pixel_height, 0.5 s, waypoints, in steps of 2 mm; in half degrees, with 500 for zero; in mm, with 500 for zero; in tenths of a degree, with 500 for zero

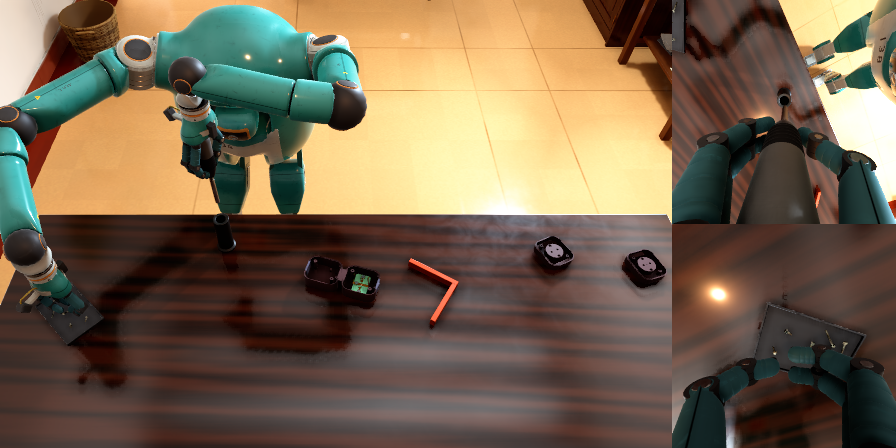R -596 1118 664, 1 100 0, -92 1 38, 8, tips 0 -13 129, 12 12 131, -12 11 131. L -277 883 894, -1 100 0, 50 0 87, 24, tips 0 22 145, 12 -18 145, -12 -20 146. Base. Camera 1935, 1 77 64, 100 -1 0

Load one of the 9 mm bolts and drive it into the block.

R066316396499451501501t500500500i500499500m500500500 L207164526500500500485t500482493i500514494m500515496 B500500500
